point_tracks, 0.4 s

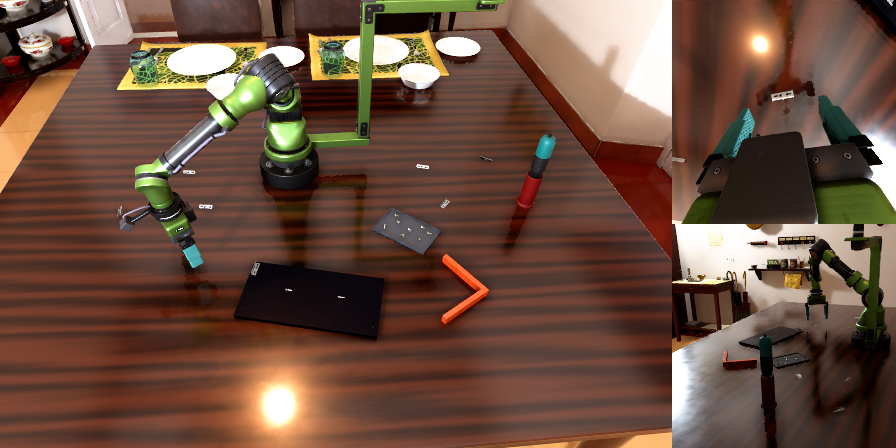R -348 54 1116, 10 66 75, 56 58 -59, 94. Camera 865, 0 -71 -70
0: (168.4, 211.5, 1.027)
1: (178.0, 231.6, 1.150)
2: (196.2, 261.3, 1.083)

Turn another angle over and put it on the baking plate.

0: (169.1, 213.6, 1.031)
1: (178.9, 233.2, 1.155)
2: (196.5, 263.2, 1.087)
